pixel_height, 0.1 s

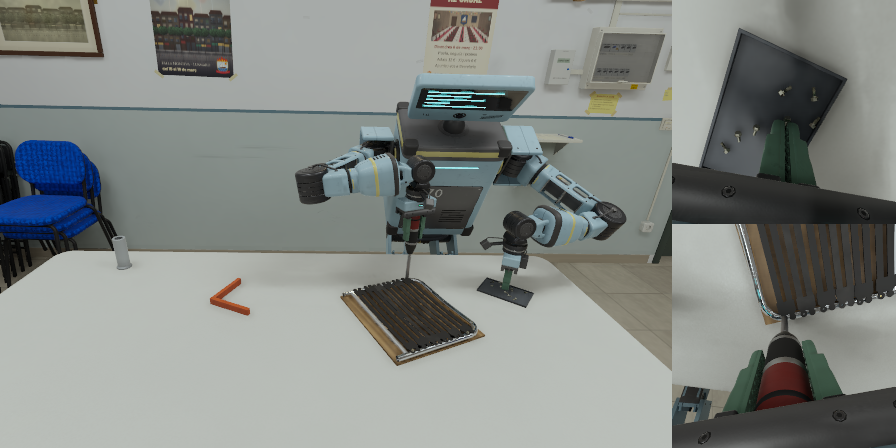R 245 480 1081, -1 100 0, -91 0 -41, 37. L 553 638 1061, 0 100 0, 46 0 89, 2. Base. Camera 654, 1 38 92, 100 -2 0

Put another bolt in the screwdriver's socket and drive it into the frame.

R412234176500500500490 L505285015500500500501 B500500500
